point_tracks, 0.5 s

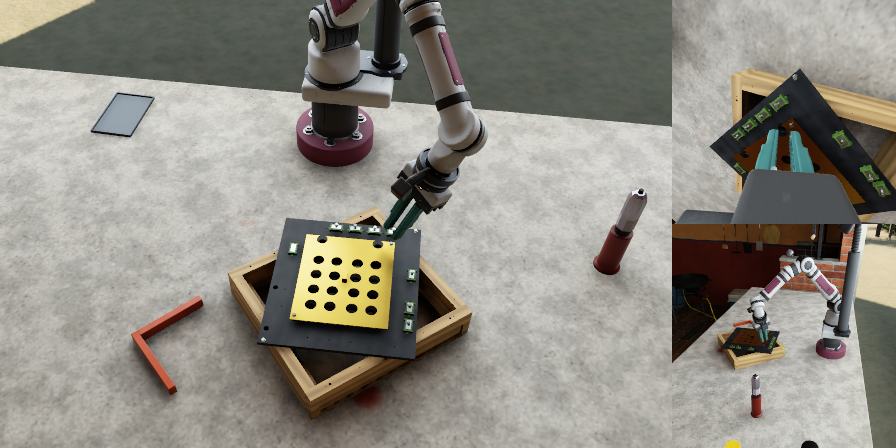R 101 7 1146, -34 58 74, 55 76 -34, 13. Camera 966, 0 -68 -73
0: (424.4, 183.6, 1.057)
1: (387.9, 219.6, 1.152)
2: (399.1, 234.2, 1.141)

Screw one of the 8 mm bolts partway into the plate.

0: (397.6, 181.2, 1.061)
1: (385.9, 225.6, 1.159)
2: (399.3, 236.3, 1.142)
